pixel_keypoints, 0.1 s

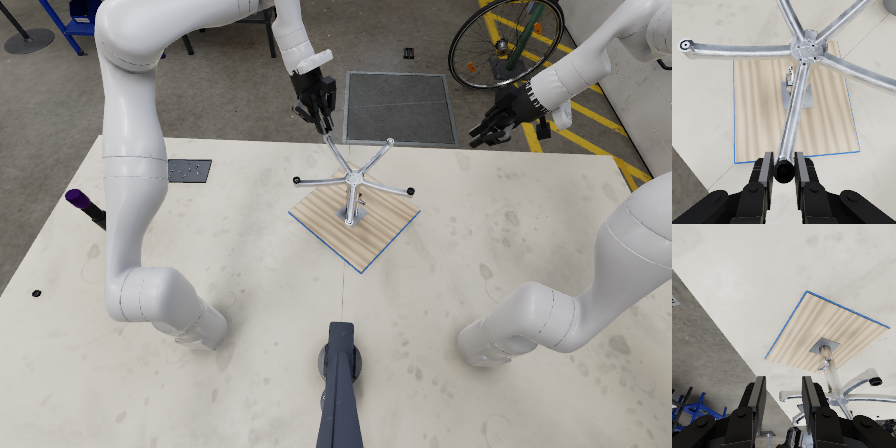R 335 -209 738, -47 31 83, -31 82 -48, 30. L -31 -263 825, 33 76 56, -74 58 -34, 17. Camera 1570, 0 -51 -86

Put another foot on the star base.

L472283502486355505491350498
